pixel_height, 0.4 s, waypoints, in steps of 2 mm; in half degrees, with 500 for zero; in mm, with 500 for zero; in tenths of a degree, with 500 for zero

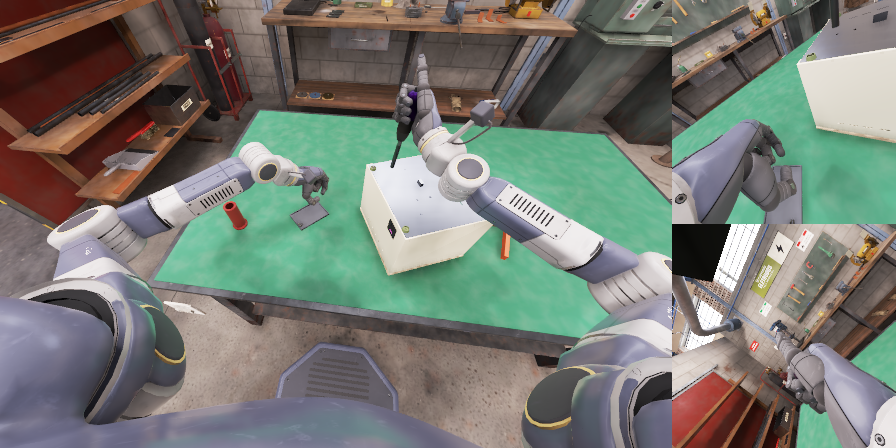R 102 218 489, -87 -17 46, 48 -14 87, 0, tips 65 95 80, 22 35 63, 6 31 58, -11 28 52, -28 41 70. L -48 508 455, 22 97 -8, -49 4 -87, 6, tips 18 -32 107, 18 -62 108, 6 -44 74, -10 -40 66, -21 -39 60. Base. Camera 1379, 0 82 58, 100 0 0

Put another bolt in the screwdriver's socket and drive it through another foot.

R384090580500500500500t499500500i500501498m500502500r500501499l500500499 L298216399512526524501t500500500i500499499m500500500r500500500l500500500 B500500500
